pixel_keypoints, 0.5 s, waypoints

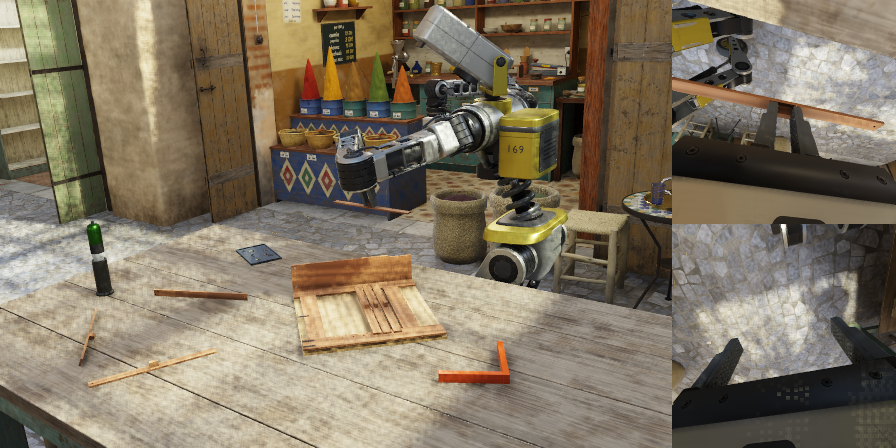R 340 -242 2184, 6 96 29, -60 27 -76, 110. L 99 -65 1911, 28 78 56, -79 -14 59, 17. Base. Camera 677, -6 -95 -30

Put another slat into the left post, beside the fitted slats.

R599338500609386500590397500 L522415500528464499537467502 B432500499
